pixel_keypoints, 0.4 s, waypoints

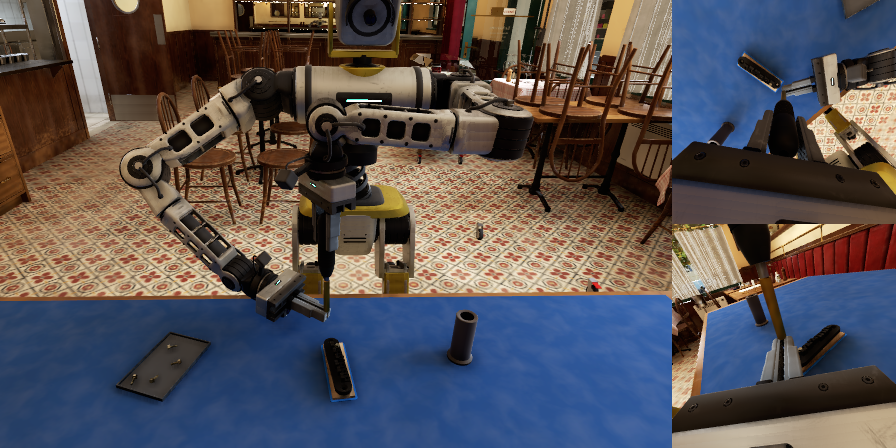R -27 174 823, 87 33 -36, -47 39 -79, 4. L -18 26 743, -1 90 44, -54 -38 75, 31. Base. Camera 588, 2 -90 -44

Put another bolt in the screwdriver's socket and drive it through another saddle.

R435594500490621507480637493 L489426501485518486491526517 B500500500
